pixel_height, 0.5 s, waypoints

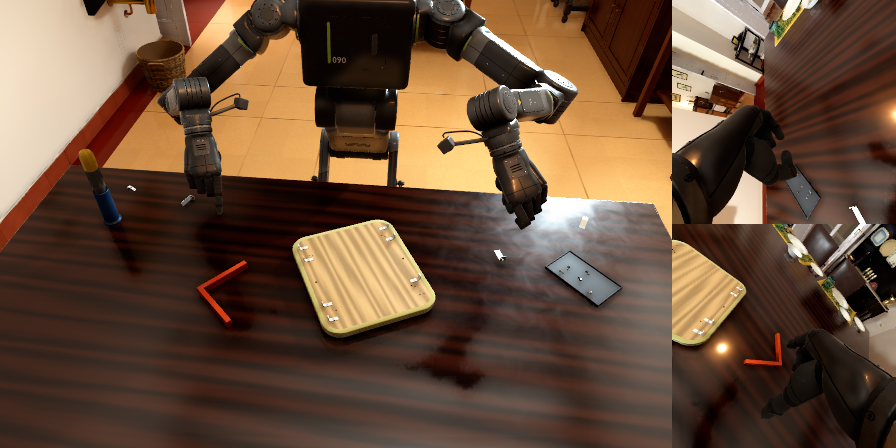R -275 743 898, -1 100 0, 24 0 -97, 72, tips 15 -12 123, 15 106 124, 6 43 74, -10 40 66, -22 39 59. L 350 687 746, 30 95 4, -19 2 98, 10, tips 17 -29 107, 18 -64 108, 6 -44 74, -10 -40 66, -22 -39 59. Base. Camera 943, -1 68 73, 100 1 0

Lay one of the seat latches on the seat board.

R216192201500500500499t500500500i500500500m500500500r500500500l500500500 L521241139499494470490t501486494i503515494m500500495r500500495l501499497 B500500500
